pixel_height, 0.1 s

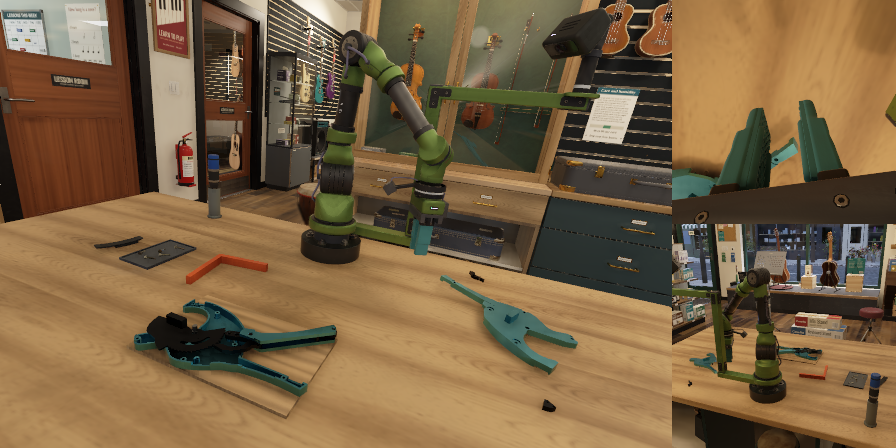R 221 285 745, -1 100 -1, -6 1 100, 26. Camera 388, 3 31 95, 100 -9 0

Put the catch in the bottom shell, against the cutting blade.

R431245100500467499500
